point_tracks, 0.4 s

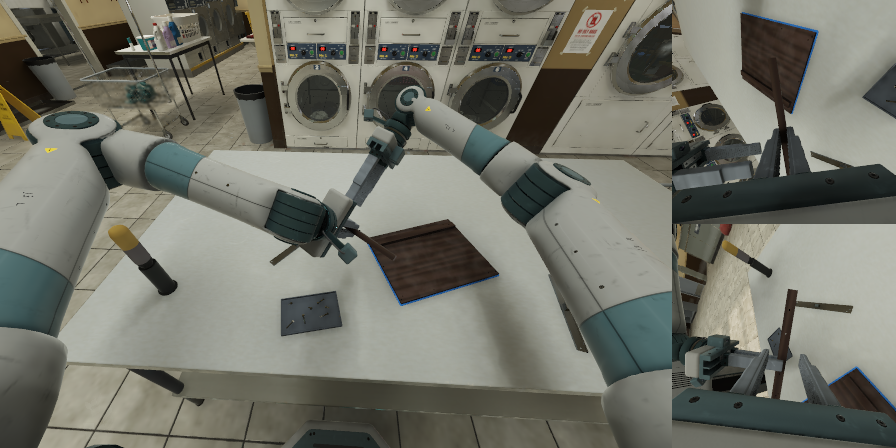R 48 -64 622, -52 84 13, 38 9 92, 55. L 38 12 609, 39 9 92, -52 85 13, 12. Base. Camera 600, 0 -72 -70
0: (379.8, 156.1, 0.607)
1: (349.0, 194.8, 0.588)
2: (358.3, 200.4, 0.657)
10: (330.7, 223.7, 0.499)
11: (346.8, 233.5, 0.611)
12: (353.6, 222.5, 0.607)
base: (0.000, 0.000, 0.000)

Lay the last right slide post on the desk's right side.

0: (379.7, 156.2, 0.607)
1: (348.9, 194.8, 0.588)
2: (358.2, 200.4, 0.657)
10: (331.6, 224.6, 0.498)
11: (348.6, 231.9, 0.609)
12: (353.0, 225.0, 0.607)
